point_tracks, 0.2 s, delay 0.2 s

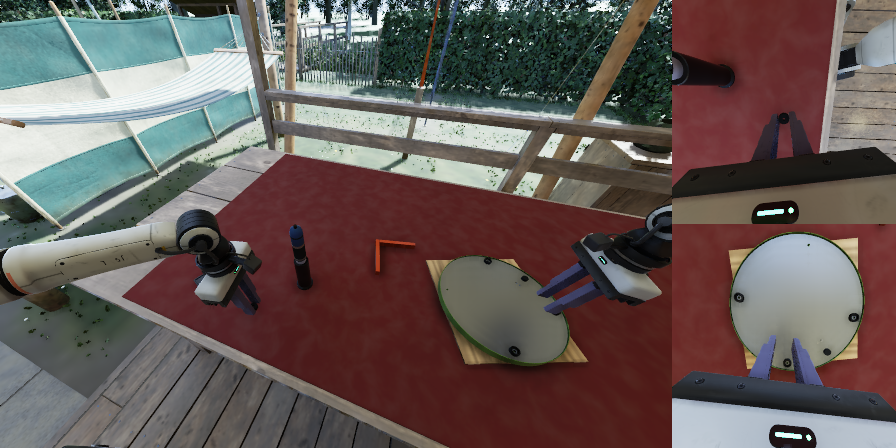R 503 180 528, -16 70 70, 22 -67 71, 30. L -210 201 559, 10 73 68, -17 68 -71, 19. Base. Camera 590, 0 -72 -69
0: (598.4, 271.9, 0.444)
1: (553.3, 309.5, 0.510)
2: (543.7, 290.2, 0.546)
10: (231.2, 276.4, 0.477)
11: (247.4, 311.2, 0.545)
12: (254.3, 296.5, 0.572)
base: (0.000, 0.000, 0.000)

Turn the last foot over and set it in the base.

0: (570.2, 275.4, 0.431)
1: (514.7, 309.4, 0.493)
2: (506.5, 289.6, 0.529)
10: (223.6, 273.5, 0.460)
11: (258.0, 308.7, 0.517)
12: (263.5, 295.5, 0.540)
